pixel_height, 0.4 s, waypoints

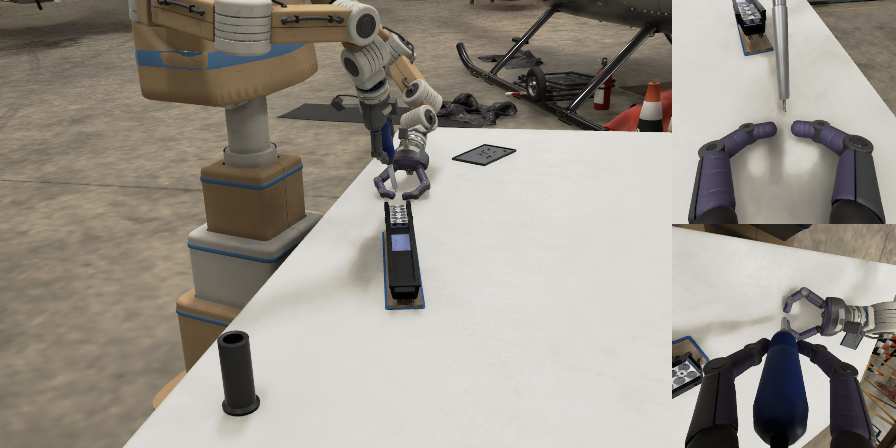R 78 423 1459, 16 87 47, 29 -50 82, 26, tips 0 -23 146, 0 20 146. L 102 554 1526, -29 50 -82, -94 0 33, 14, tips 0 16 130, 0 -15 131. Base. Camera 558, -2 37 93, 100 6 0

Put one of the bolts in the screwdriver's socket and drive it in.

R384129187500500500485t500516495i500478491 L406181028516498498502t500499499i500499500 B500501500
